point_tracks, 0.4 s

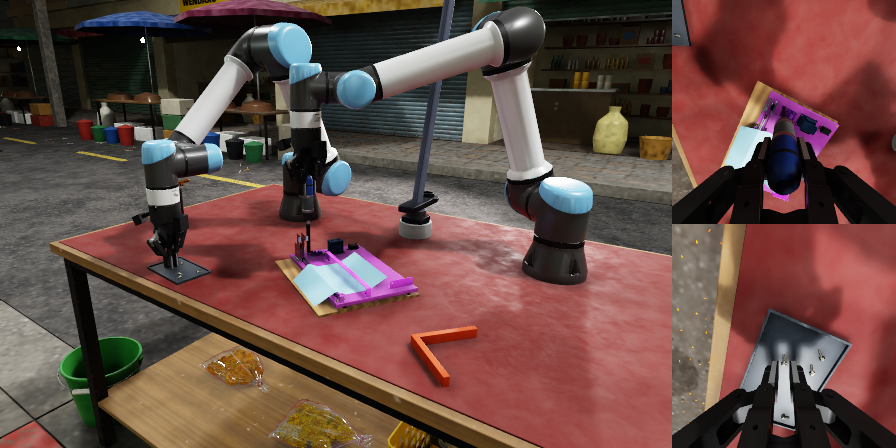R -422 89 1179, 0 95 31, 32 -29 90, 12. L -74 -96 1179, 0 95 32, 63 -24 74, 29. Camera 482, 0 -95 -31
0: (164.6, 212.6, 1.142)
1: (165.8, 259.9, 1.165)
2: (173.9, 255.4, 1.194)
10: (305.3, 138.1, 1.141)
11: (312.7, 183.6, 1.197)
12: (299.6, 187.2, 1.161)

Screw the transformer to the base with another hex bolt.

0: (165.5, 206.7, 1.135)
1: (161.9, 253.7, 1.160)
2: (170.9, 248.9, 1.192)
10: (305.6, 139.5, 1.142)
11: (308.9, 186.0, 1.188)
12: (303.6, 187.4, 1.173)
